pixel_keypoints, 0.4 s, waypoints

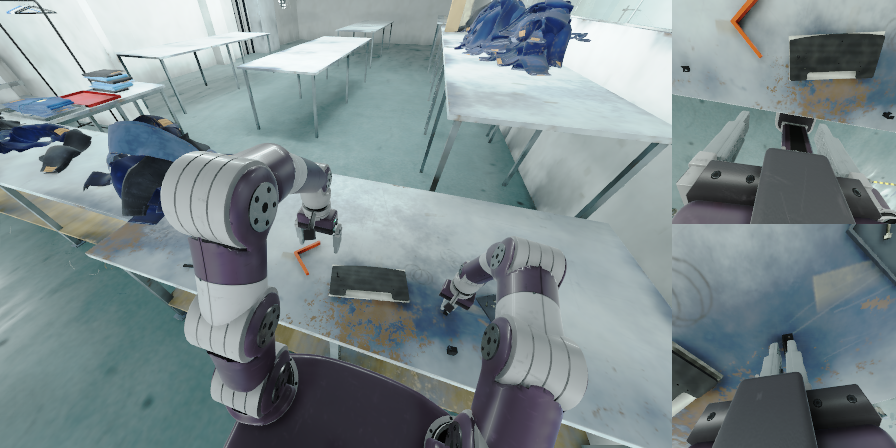R 407 304 822, 0 70 71, 82 40 -40, 11. L -47 55 649, 0 70 71, 95 22 -22, 94. Base. Camera 830, 0 -70 -71

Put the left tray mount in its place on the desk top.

R621599505606620501611624507 L480481500 B500500500
